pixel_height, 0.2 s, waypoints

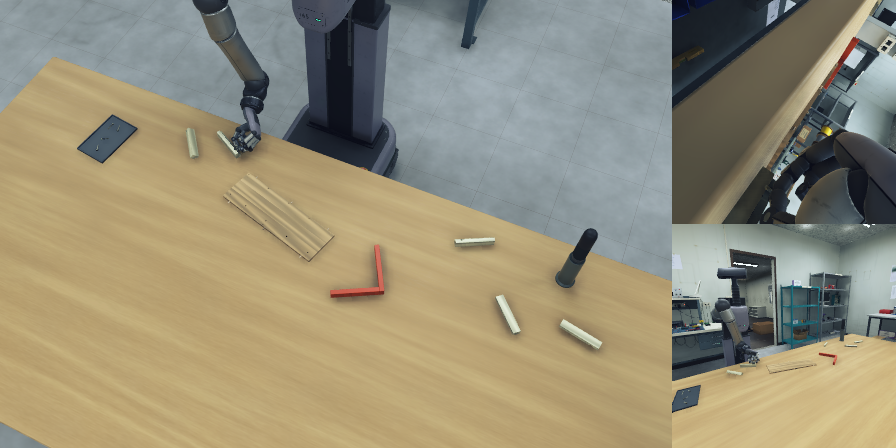R -292 1531 1207, -70 39 -60, 66 2 -75, 0, tips 14 32 90, 16 43 92, 5 37 59, -9 34 53. Base. Camera 1552, -1 85 53, 100 1 0

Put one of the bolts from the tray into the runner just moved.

R235148019500500500500t500502499i500499499m500500500r500500500 B500500500
